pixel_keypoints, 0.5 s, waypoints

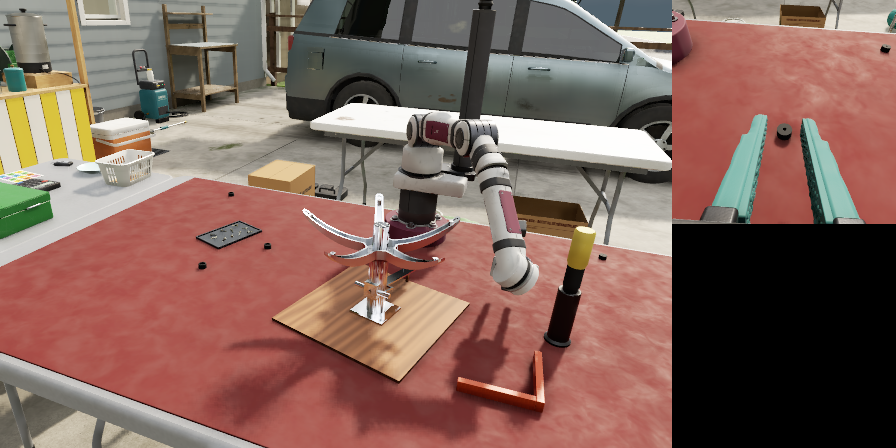R 380 95 1032, 33 5 94, 92 20 -33, 29. Camera 557, 3 -92 -40

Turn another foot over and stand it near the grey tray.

R675588517662579516685586516
